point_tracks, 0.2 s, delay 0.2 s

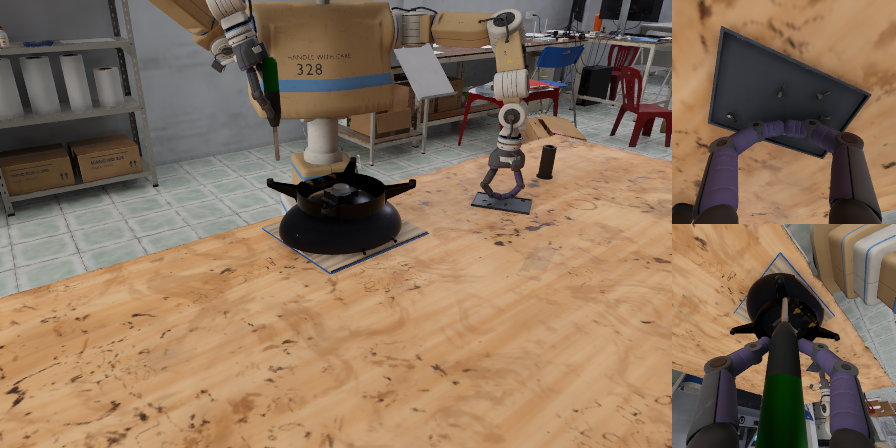R -140 -255 1112, 36 87 35, 17 -43 89, 27, tips 0 -22 146, 0 22 146. L 448 -66 1373, 0 90 43, -100 1 -1, 0, tips 0 7 129, 0 -6 130. Base. Camera 542, 0 -90 -43
0: (248.5, 53.8, 1.070)
1: (268.3, 109.8, 1.091)
2: (274.3, 105.0, 1.133)
3: (0.000, -0.022, 0.146)
4: (0.000, 0.022, 0.146)
10: (506.2, 156.5, 1.321)
11: (496.1, 198.8, 1.373)
12: (503.4, 198.8, 1.373)
13: (0.000, 0.007, 0.129)
14: (0.000, -0.006, 0.130)
base: (0.000, 0.000, 0.000)

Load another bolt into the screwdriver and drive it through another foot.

0: (289.1, 47.4, 1.108)
1: (306.0, 101.6, 1.133)
2: (310.5, 98.8, 1.161)
3: (0.000, 0.007, 0.132)
4: (0.000, -0.017, 0.125)
10: (505.6, 143.5, 1.296)
11: (489.7, 185.5, 1.353)
12: (496.7, 185.8, 1.356)
13: (0.000, 0.001, 0.125)
14: (0.000, 0.004, 0.124)
